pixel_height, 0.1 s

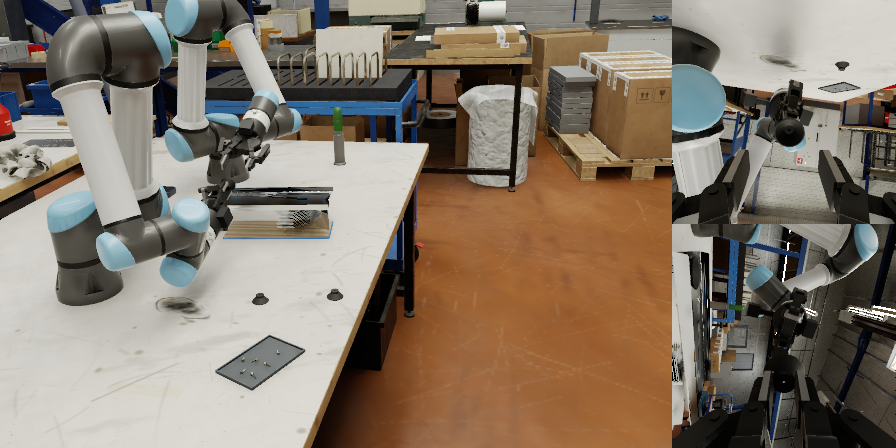R -299 516 1476, 23 -29 93, -22 -95 -24, 17. L -278 478 1593, -22 38 -90, 98 13 -18, 57. Camera 703, -2 38 92, 100 4 0

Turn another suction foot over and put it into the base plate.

R222187193506500499496 L235165222496500501497
